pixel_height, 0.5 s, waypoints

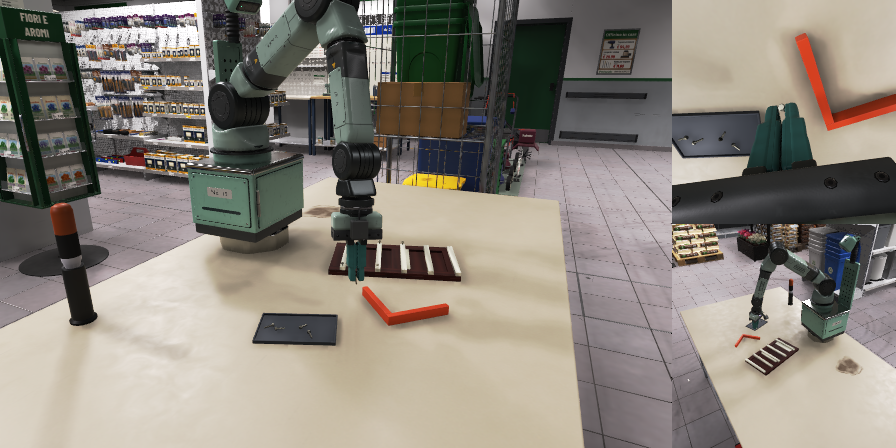R 41 374 800, 1 99 -16, 99 1 11, 6. Camera 450, 0 32 95, 100 0 0

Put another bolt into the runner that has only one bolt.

R393253081568502508494
